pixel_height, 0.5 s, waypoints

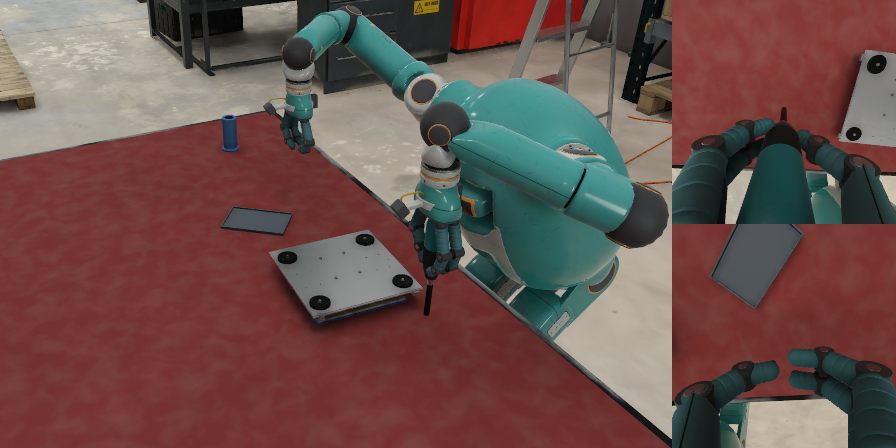R -71 774 1615, 0 100 0, -48 0 88, 8, tips 0 -13 129, 12 12 130, -12 12 130. L 167 675 1009, 0 100 0, -48 0 88, 22, tips 0 20 145, 12 -18 146, -12 -21 146. Base. Camera 913, 1 52 86, 100 -2 0

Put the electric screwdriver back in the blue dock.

R298149139500500500501t500500500i500499500m500500500 L430259239500500500485t500468483i500522490m500529487 B497439500
